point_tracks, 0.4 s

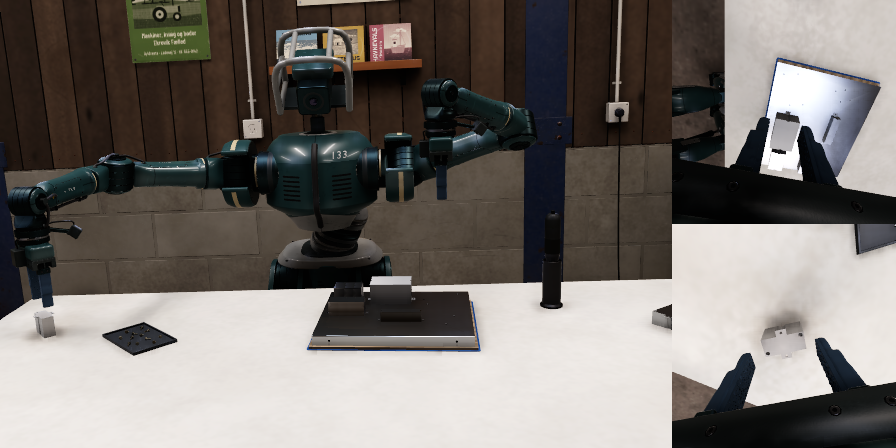R -628 157 1476, 5 98 21, 63 14 -77, 68. L 227 -68 1481, 5 98 21, -14 21 -97, 33. Base. Camera 1279, -5 -98 -21
0: (33.0, 241.8, 1.450)
1: (35.1, 291.9, 1.510)
2: (47.4, 300.8, 1.442)
10: (439.6, 135.1, 1.456)
11: (440.8, 193.3, 1.455)
12: (440.7, 189.2, 1.506)
base: (0.000, 0.000, 0.000)

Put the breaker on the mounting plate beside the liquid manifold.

0: (33.1, 245.4, 1.452)
1: (35.1, 295.3, 1.511)
2: (47.4, 304.4, 1.444)
10: (439.7, 135.3, 1.456)
11: (440.9, 193.5, 1.455)
12: (440.7, 189.3, 1.506)
